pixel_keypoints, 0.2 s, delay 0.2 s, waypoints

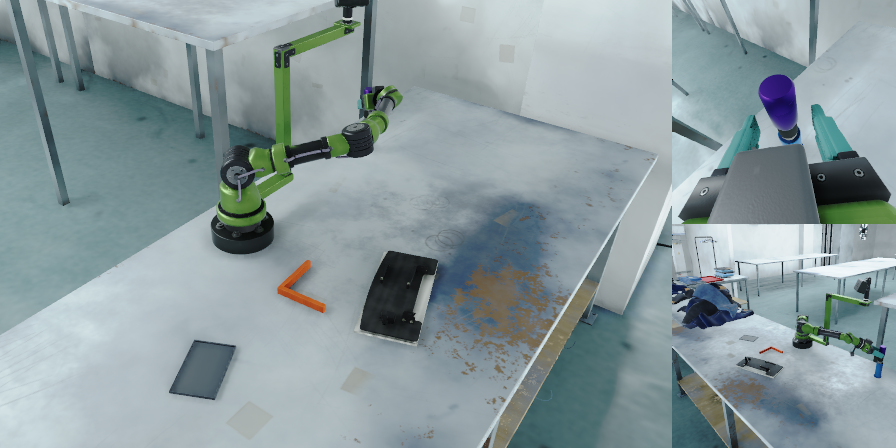R 115 -395 2058, -21 -11 97, 97 -11 19, 66. Camera 1005, 3 -82 -56

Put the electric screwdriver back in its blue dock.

R548314479524320481549316481
